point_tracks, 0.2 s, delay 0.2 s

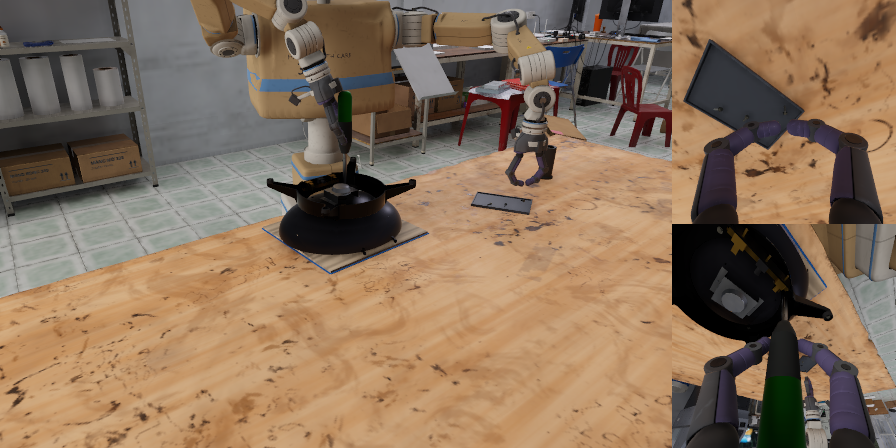R 19 -210 1214, 39 85 36, 14 -43 89, 26, tips 0 -22 146, 0 21 146. L 502 -101 1348, 0 90 43, 96 -12 26, 6, tips 0 11 130, 0 -11 131. Base. Camera 542, 0 -90 -43
0: (323.2, 88.3, 1.171)
1: (341.7, 138.3, 1.193)
2: (344.1, 132.9, 1.234)
3: (0.000, -0.022, 0.146)
4: (0.000, 0.021, 0.146)
10: (530.7, 141.3, 1.296)
11: (527.3, 184.5, 1.351)
12: (519.0, 185.6, 1.345)
13: (0.000, 0.011, 0.130)
14: (0.000, -0.011, 0.131)
base: (0.000, 0.000, 0.000)

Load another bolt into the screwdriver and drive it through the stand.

0: (322.4, 89.4, 1.172)
1: (341.3, 138.5, 1.200)
2: (342.9, 134.8, 1.228)
3: (0.000, 0.006, 0.133)
4: (0.000, -0.018, 0.124)
10: (530.7, 141.3, 1.296)
11: (527.3, 184.5, 1.351)
12: (519.0, 185.5, 1.345)
